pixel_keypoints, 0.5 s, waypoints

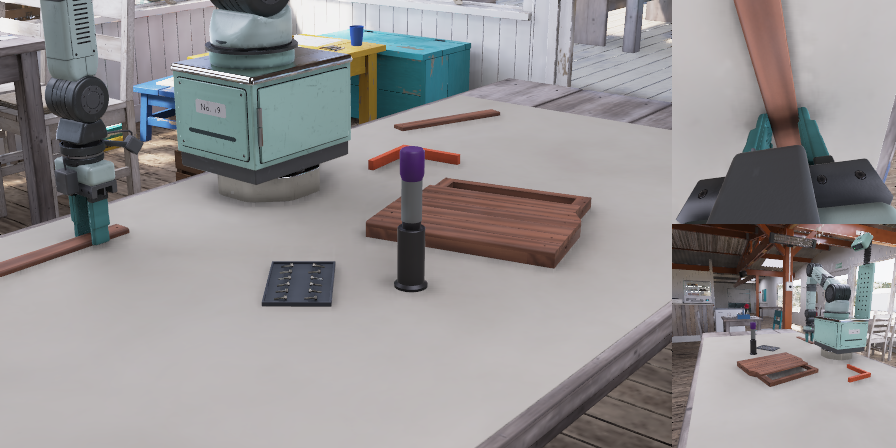R -393 14 1632, 2 94 35, -75 -22 62, 34. Camera 583, -1 -94 -34

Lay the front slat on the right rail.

R248391496260500503252496490
